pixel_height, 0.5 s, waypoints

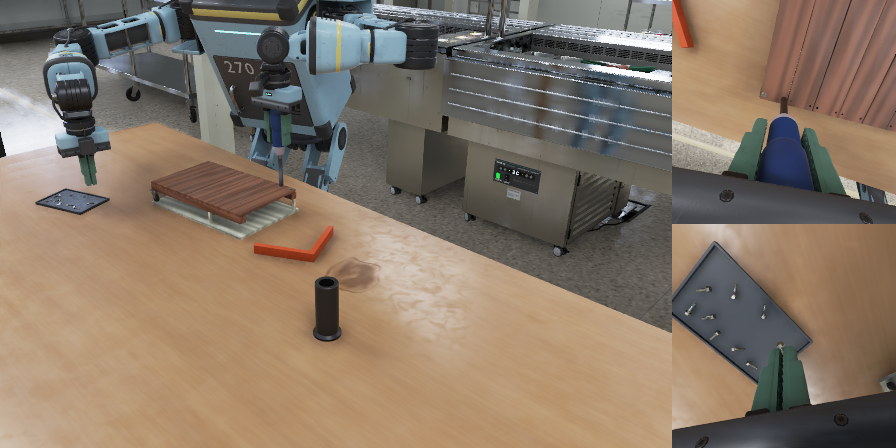R -598 560 1383, 0 100 0, 83 0 56, 2. L -132 442 1340, 1 100 0, -80 0 60, 34. Base. Camera 619, 0 44 90, 100 0 0

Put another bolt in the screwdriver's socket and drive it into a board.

R089176067500501499501 L276136179500500498486 B500500500
